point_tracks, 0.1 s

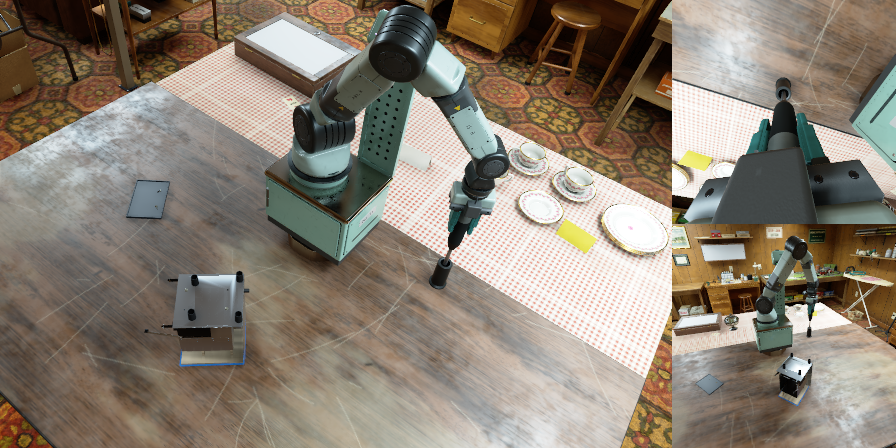R 299 5 1325, -10 66 75, -99 -15 0, 35. Camera 1198, 10 -66 -75
0: (473.9, 189.9, 1.235)
1: (470.9, 226.8, 1.325)
2: (448.2, 223.3, 1.325)

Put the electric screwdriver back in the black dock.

0: (470.1, 199.2, 1.258)
1: (460.3, 233.7, 1.347)
2: (452.1, 232.5, 1.347)
